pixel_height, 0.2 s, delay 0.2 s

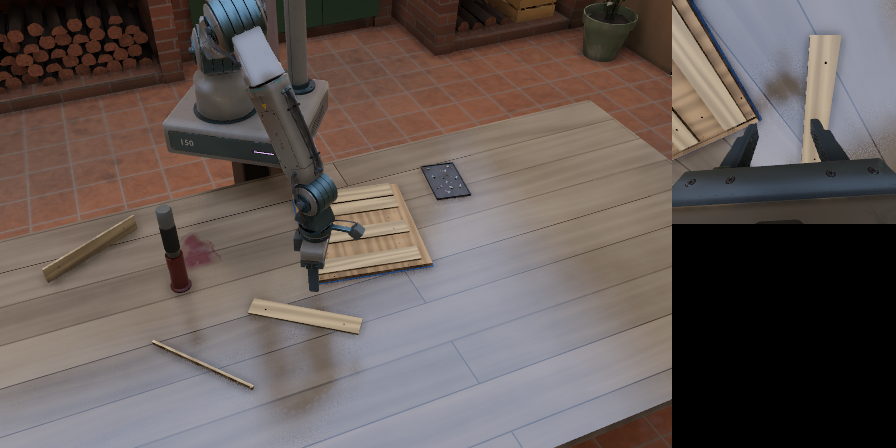R -45 1017 980, -1 100 0, -15 0 -99, 63. Base. Camera 1097, 0 66 75, 100 0 0

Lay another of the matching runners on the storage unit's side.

R301300048500509499500 B500500500
